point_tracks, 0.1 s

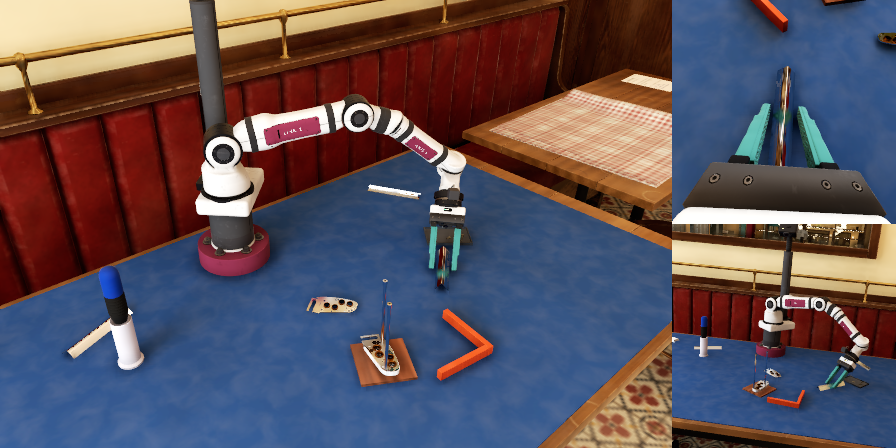R 250 95 1352, -12 98 -18, -98 -9 16, 40. Camera 804, 0 -85 -52
0: (446.2, 213.7, 1.374)
1: (454.9, 264.9, 1.347)
2: (429.0, 262.3, 1.357)

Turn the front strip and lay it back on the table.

0: (446.0, 215.4, 1.376)
1: (454.1, 266.5, 1.350)
2: (429.6, 264.1, 1.359)
